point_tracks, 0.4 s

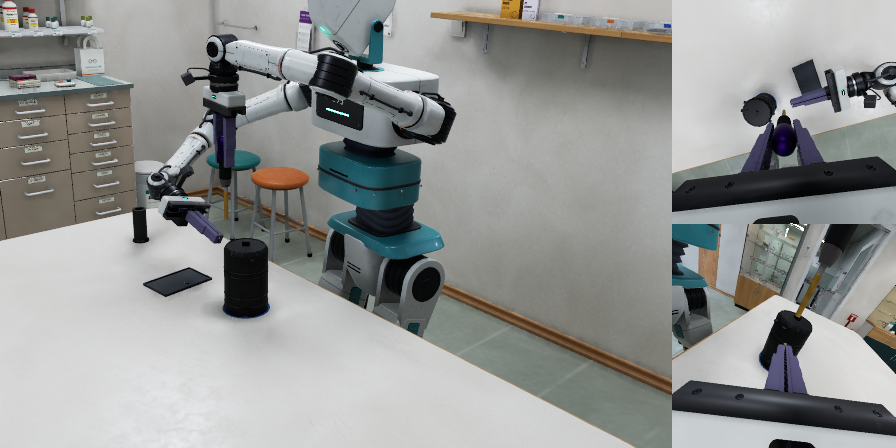R -300 33 1787, 67 52 -52, -61 0 -79, 2. L -263 -152 1690, -4 94 35, -57 -31 76, 35. Base. Camera 805, 4 -94 -35
0: (187.9, 211.5, 1.849)
1: (218.3, 236.1, 1.795)
2: (211.8, 236.2, 1.778)
10: (223.1, 108.6, 1.649)
11: (218.7, 156.2, 1.711)
12: (229.2, 161.7, 1.669)
base: (0.000, 0.000, 0.000)

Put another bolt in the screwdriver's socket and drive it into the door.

0: (194.3, 214.8, 1.851)
1: (225.5, 230.4, 1.784)
2: (218.9, 232.2, 1.770)
10: (221.2, 106.9, 1.657)
11: (219.9, 155.9, 1.707)
12: (223.7, 157.9, 1.691)
